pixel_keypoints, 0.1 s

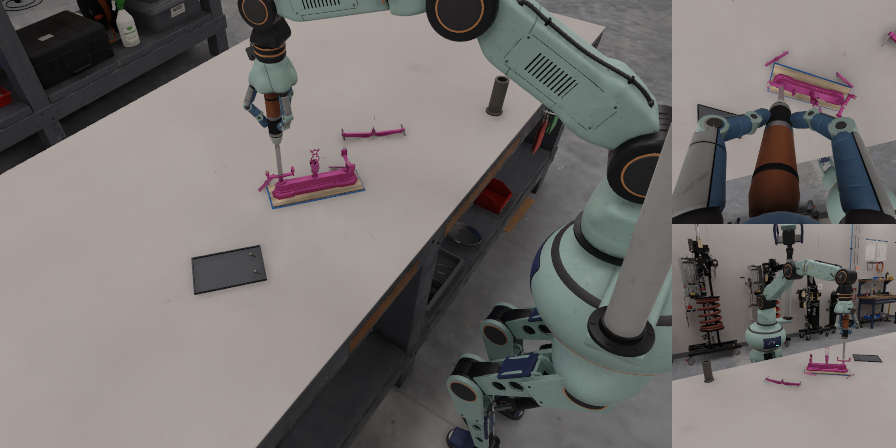R -123 -216 1063, 0 68 73, 100 -4 3, 22, tips 0 -25 144, 14 7 142, -14 7 142. Base. Camera 836, -1 -69 -73

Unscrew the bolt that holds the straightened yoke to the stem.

R437270502435347502448346501t501529484i479482482m518484485
